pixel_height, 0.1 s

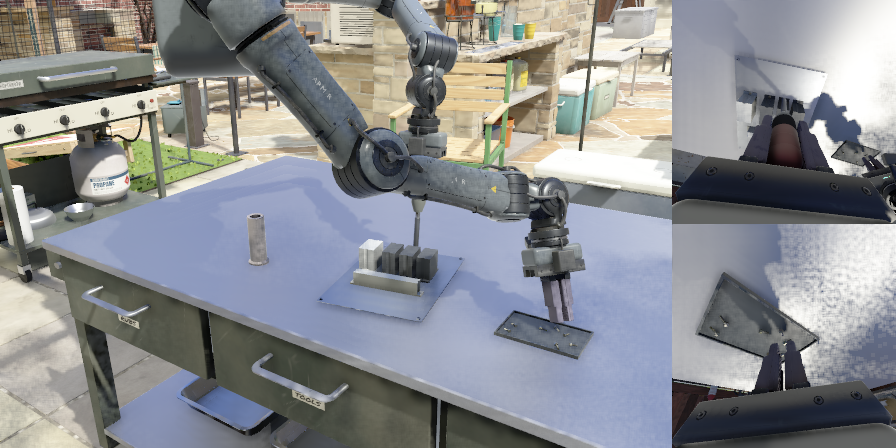R 382 562 987, 11 91 -41, 96 1 27, 10. L 168 423 1300, -6 99 -13, 90 0 -43, 34. Base. Camera 601, -1 36 93, 100 3 0

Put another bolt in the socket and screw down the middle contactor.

R560314039500500500501 L419190175500500500476 B500500500
